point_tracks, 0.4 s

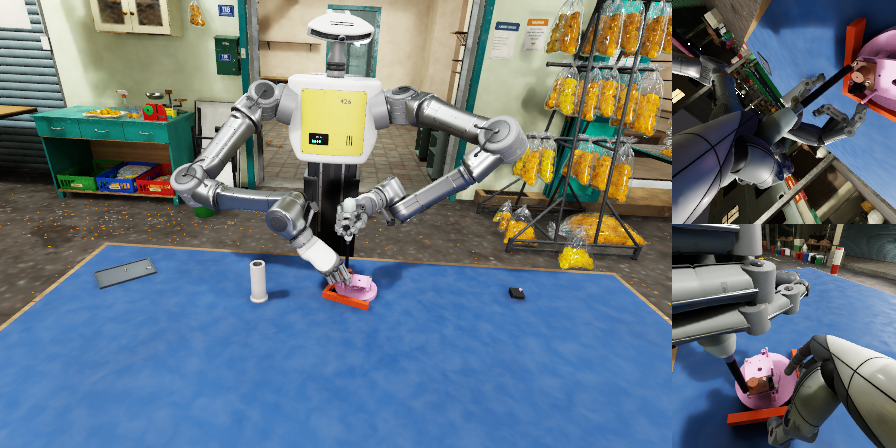R 1 142 1038, 25 60 76, 67 46 -58, 43, tips 12 11 131, 16 92 132, 6 47 80, -11 43 71. L 35 21 962, -12 48 -87, 98 -7 -18, 0, tips 19 -51 132, 17 -66 134, 7 -41 78, -9 -36 72. Base. Camera 628, 5 -90 -43
0: (324.0, 250.4, 0.946)
1: (328.1, 267.6, 1.056)
2: (343.1, 279.6, 1.020)
3: (0.012, 0.011, 0.131)
4: (0.016, 0.092, 0.132)
5: (0.006, 0.047, 0.080)
6: (-0.011, 0.043, 0.071)
10: (352.1, 210.1, 1.066)
11: (352.2, 230.7, 0.960)
12: (344.6, 231.2, 0.963)
13: (0.019, -0.051, 0.132)
14: (0.017, -0.066, 0.134)
15: (0.007, -0.041, 0.078)
16: (-0.009, -0.036, 0.072)
base: (0.000, 0.000, 0.000)

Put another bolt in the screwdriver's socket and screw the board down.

0: (324.0, 250.3, 0.947)
1: (328.1, 267.5, 1.056)
2: (343.1, 279.6, 1.020)
3: (0.012, 0.010, 0.130)
4: (0.016, 0.091, 0.132)
10: (351.8, 210.2, 1.063)
11: (352.0, 231.1, 0.958)
12: (344.3, 231.6, 0.961)
13: (0.018, -0.052, 0.132)
15: (0.007, -0.042, 0.074)
16: (-0.011, -0.040, 0.066)
